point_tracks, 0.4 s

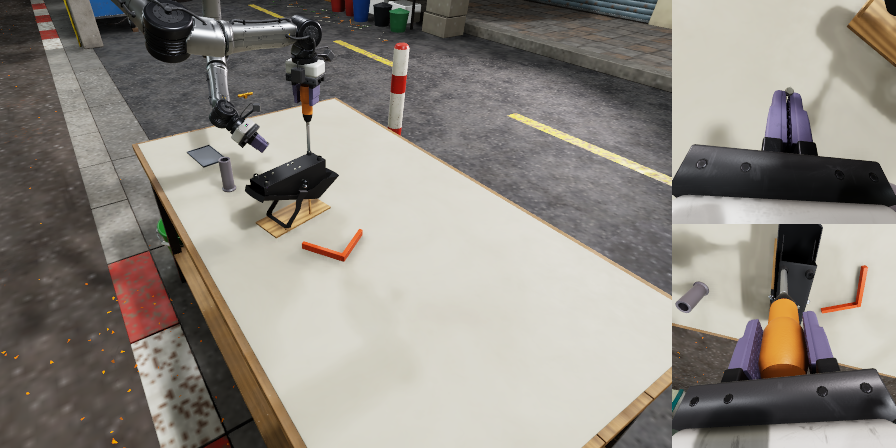R -82 -351 1188, 0 79 61, 89 28 -36, 37. L -255 -272 1492, 77 60 21, -25 59 -77, 2. Base. Camera 788, 0 -80 -61
0: (303.6, 52.9, 1.115)
1: (296.8, 95.6, 1.198)
2: (314.4, 99.1, 1.178)
10: (234.2, 123.2, 1.467)
11: (261.1, 146.8, 1.484)
12: (263.4, 144.1, 1.501)
base: (0.000, 0.000, 0.000)

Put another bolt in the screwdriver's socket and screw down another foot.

0: (303.5, 52.9, 1.115)
1: (302.3, 96.7, 1.192)
2: (308.5, 97.9, 1.185)
10: (235.1, 124.7, 1.464)
11: (263.1, 147.0, 1.481)
12: (265.1, 144.4, 1.496)
